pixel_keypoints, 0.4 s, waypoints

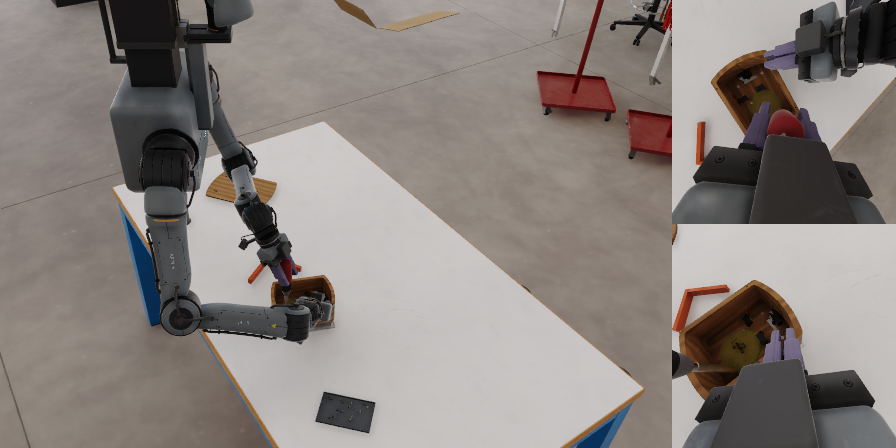R -37 240 1906, 23 1 97, 95 21 -22, 8. L -138 152 1851, 37 82 44, -45 57 -69, 39. Base. Camera 2277, 3 -77 -64

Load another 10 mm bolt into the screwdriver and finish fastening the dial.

R476627501480617501492622500 L434529503449582510453575495 B500500500
